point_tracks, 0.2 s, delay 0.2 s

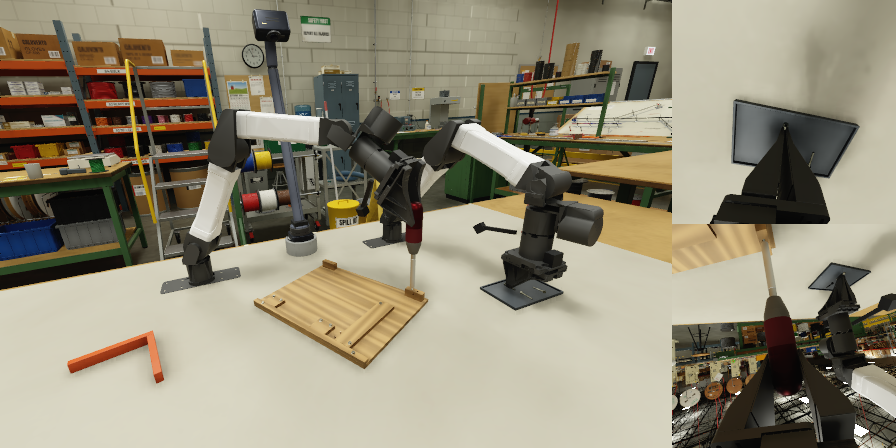R 161 -11 637, 67 66 -34, 64 -28 71, 35. L 407 138 718, 5 94 33, 92 -17 35, 1. Camera 1161, -5 -94 -33
0: (371.7, 182.1, 0.678)
1: (406.4, 221.6, 0.618)
2: (418.5, 214.4, 0.657)
10: (516.3, 234.4, 0.679)
11: (512.0, 281.0, 0.722)
12: (505.4, 283.1, 0.715)

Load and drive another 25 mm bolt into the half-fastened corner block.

0: (371.3, 182.0, 0.678)
1: (407.0, 220.9, 0.622)
2: (417.0, 215.0, 0.654)
10: (516.2, 234.3, 0.679)
11: (511.8, 281.0, 0.722)
12: (505.6, 283.1, 0.715)
